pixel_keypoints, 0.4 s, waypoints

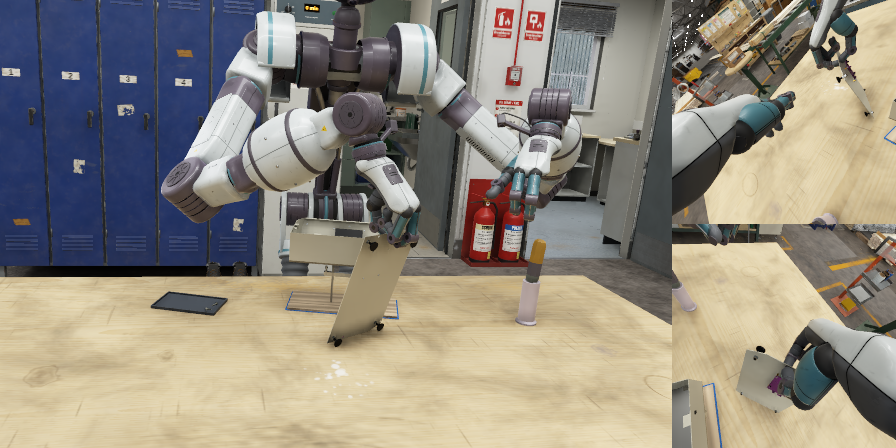R 97 35 1176, -17 84 51, 65 48 -59, 0, tips 25 54 131, 27 71 134, 9 56 78. L 389 -18 1257, -7 97 24, 34 -20 92, 0, tips 83 -118 99, 33 -101 130, 7 -105 137. Base. Camera 532, 6 -97 -24

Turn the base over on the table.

R542428528532509518539515518t502510495i503487493m500499500 L692401500684484500684487500t500500500i500500500m500500500 B500500500
